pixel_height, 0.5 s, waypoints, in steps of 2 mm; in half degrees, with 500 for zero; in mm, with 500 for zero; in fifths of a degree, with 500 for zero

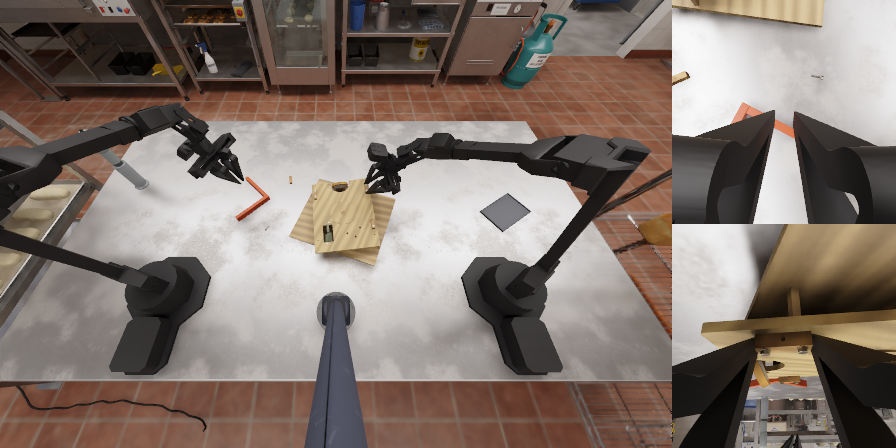R 103 577 474, -64 77 -3, 8 2 -100, 33. L -283 497 436, 41 90 -16, -34 -1 -94, 12. Head 0 60. Camera 1412, 0 87 50, 100 0 0

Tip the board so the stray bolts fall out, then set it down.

R365182428503500493490 L237179457500500500500
